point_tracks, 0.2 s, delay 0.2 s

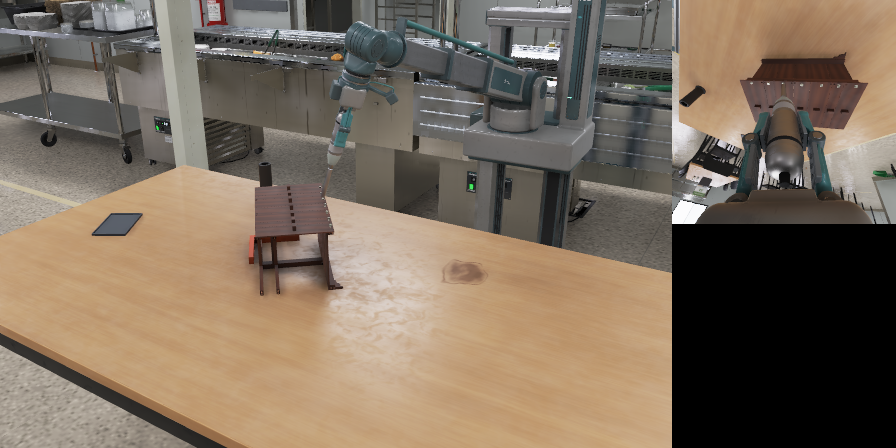R 8 -203 1562, -25 83 50, 10 54 -84, 34. Base. Camera 763, -3 -92 -40
0: (351.9, 87.5, 1.502)
1: (337.3, 130.7, 1.585)
2: (339.6, 140.6, 1.539)
base: (0.000, 0.000, 0.000)

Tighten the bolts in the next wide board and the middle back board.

0: (320.5, 80.7, 1.489)
1: (321.2, 131.9, 1.547)
2: (322.1, 134.4, 1.529)
